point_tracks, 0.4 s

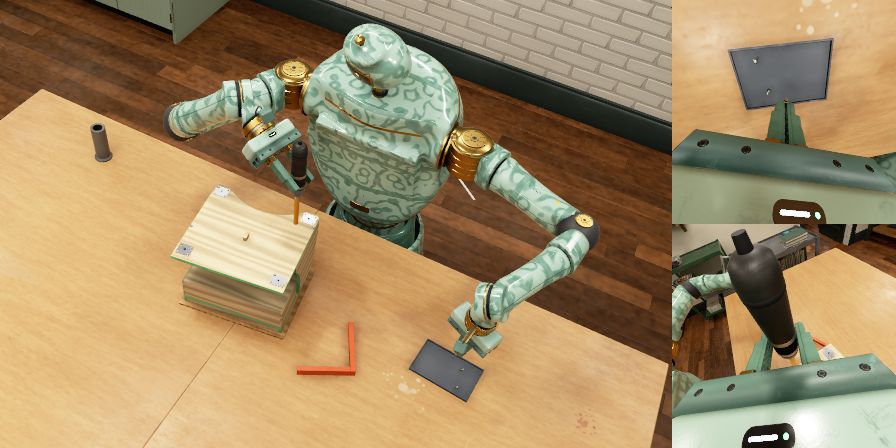R -71 -85 1450, 60 80 -2, -69 51 -52, 31. L 282 282 1619, -17 59 79, -62 -68 38, 2. Camera 1442, 8 -66 -75
0: (263.6, 133.3, 1.452)
1: (308.5, 174.6, 1.463)
2: (290.3, 186.8, 1.436)
10: (477.6, 322.6, 1.524)
11: (456.9, 345.0, 1.623)
12: (463.6, 352.2, 1.615)

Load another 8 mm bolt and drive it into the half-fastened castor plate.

0: (265.8, 130.8, 1.454)
1: (307.0, 175.0, 1.459)
2: (291.3, 184.2, 1.438)
10: (456.4, 304.0, 1.509)
11: (425.0, 319.1, 1.607)
12: (428.3, 327.4, 1.600)
